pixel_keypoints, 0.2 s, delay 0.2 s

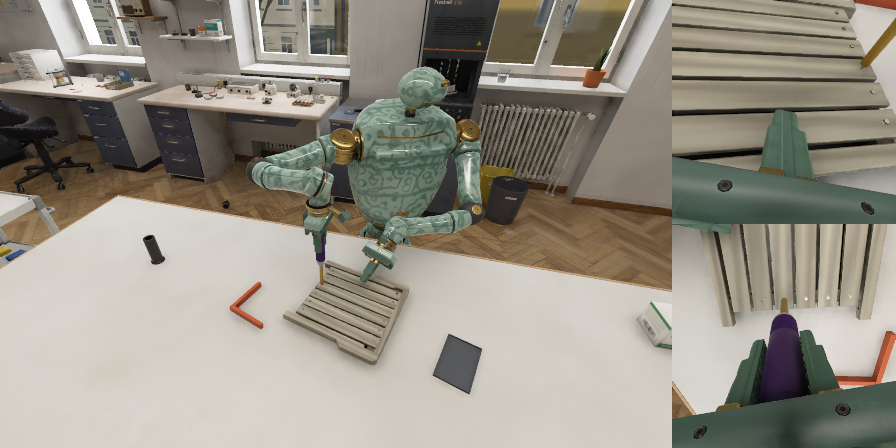R -47 63 973, 1 81 58, -31 56 -77, 30. L 95 183 1083, -57 81 -16, -73 -40 56, 0. Base. Camera 823, 0 -81 -58

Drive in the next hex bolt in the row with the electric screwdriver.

R482483502486526498482538506 L546538502524578506530585501 B500500500
